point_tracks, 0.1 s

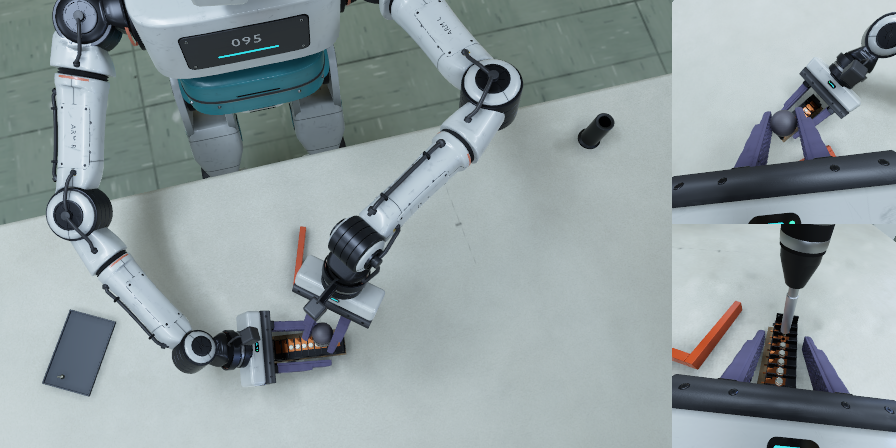R -28 232 1234, 82 6 57, 12 96 -27, 59. L -25 190 1073, -20 63 75, -90 -43 11, 35. Base. Camera 1278, 1 -28 -96
0: (265.2, 347.0, 1.165)
1: (318.0, 323.4, 1.244)
2: (322.6, 364.8, 1.223)
10: (334.7, 297.7, 0.983)
11: (305.2, 329.3, 1.076)
12: (334.9, 344.1, 1.069)
base: (0.000, 0.000, 0.000)

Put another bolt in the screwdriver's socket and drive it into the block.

0: (265.2, 347.0, 1.165)
1: (318.3, 326.1, 1.243)
2: (322.2, 362.1, 1.224)
10: (334.7, 297.4, 0.982)
11: (307.7, 330.3, 1.074)
12: (332.3, 342.6, 1.069)
